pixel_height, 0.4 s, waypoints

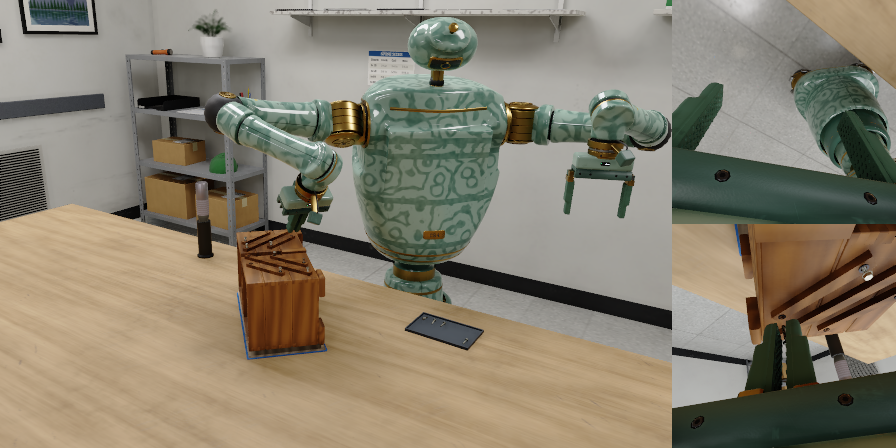R -91 428 1261, -30 82 49, -88 -4 -48, 6. L 563 353 1183, 0 100 1, -98 0 18, 100. Base. Camera 626, 1 32 95, 100 -2 0

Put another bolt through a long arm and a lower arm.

R292228192500500500494 L593209273 B500500500
